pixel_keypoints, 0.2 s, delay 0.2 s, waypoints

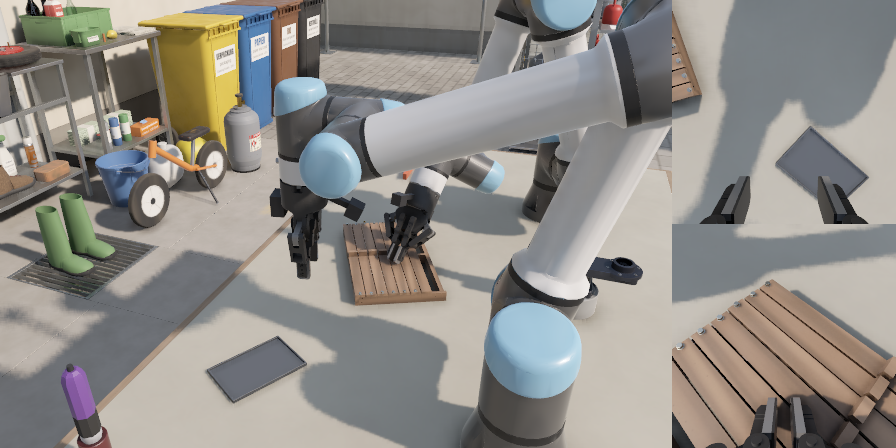R 136 59 1253, -40 91 -4, -74 -31 59, 10. L -48 57 956, 2 88 48, -19 47 -86, 50. Camera 1454, -2 -88 -47

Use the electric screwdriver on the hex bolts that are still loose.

R582470502566547503555540503 L418453415420576416429540423
